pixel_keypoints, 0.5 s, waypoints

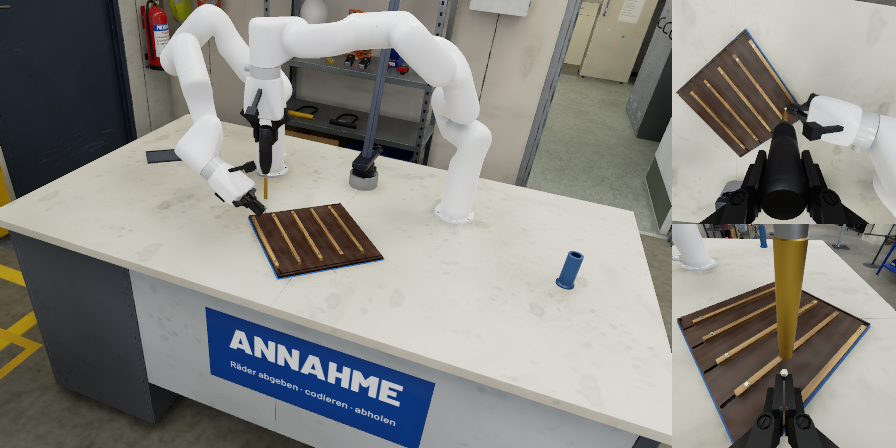R -228 -49 1453, 75 66 5, -35 46 -82, 2. L -184 -237 1325, -6 85 52, -97 -17 17, 35. Camera 805, 7 -85 -52

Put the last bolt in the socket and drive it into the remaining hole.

R389432500421472498419475502 L429304506426370504432372508
